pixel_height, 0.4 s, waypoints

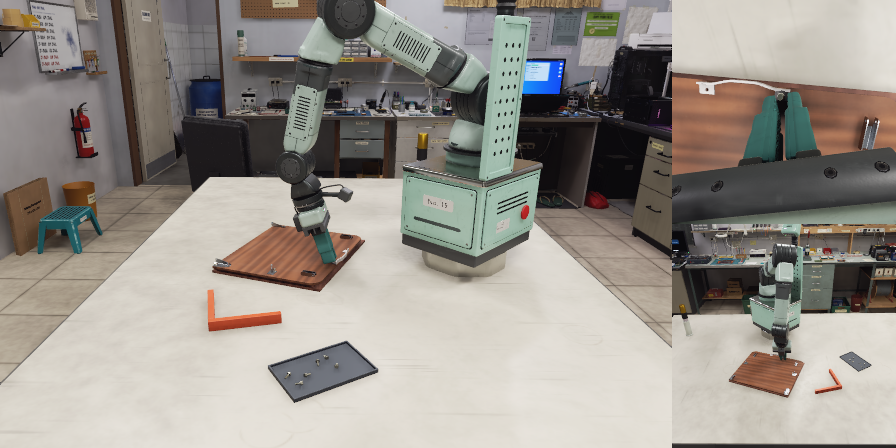R -13 453 1081, 32 95 -4, -10 0 -99, 10. Camera 487, 0 33 94, 100 -1 0

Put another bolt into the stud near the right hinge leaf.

R324243063
